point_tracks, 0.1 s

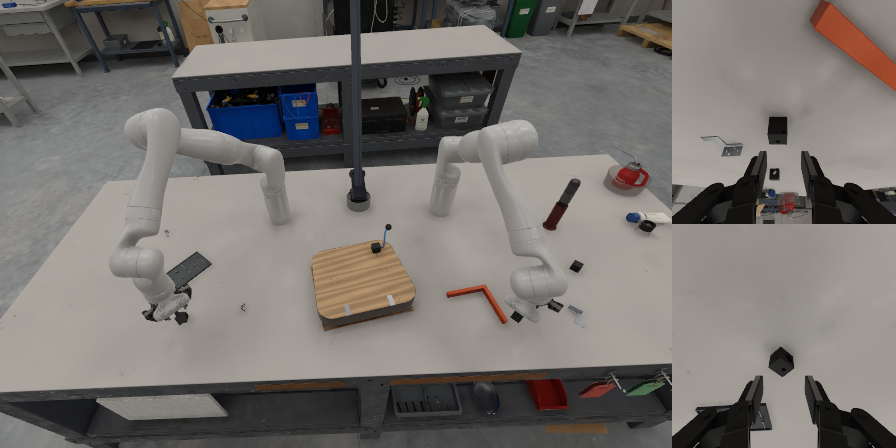R -486 258 976, -14 56 82, -70 52 -48, 45. L 593 213 961, 50 28 82, -64 -52 57, 38. Camera 929, -5 -71 -71
0: (161.8, 293.5, 0.878)
1: (183.6, 301.8, 0.992)
2: (163.2, 316.0, 0.961)
10: (535.7, 290.5, 0.863)
11: (525.9, 288.8, 0.978)
12: (545.1, 301.3, 0.945)

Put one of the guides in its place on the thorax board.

0: (161.7, 293.5, 0.878)
1: (183.6, 301.8, 0.992)
2: (163.1, 316.0, 0.961)
10: (533.5, 297.9, 0.868)
11: (525.6, 293.7, 0.982)
12: (544.9, 306.5, 0.949)
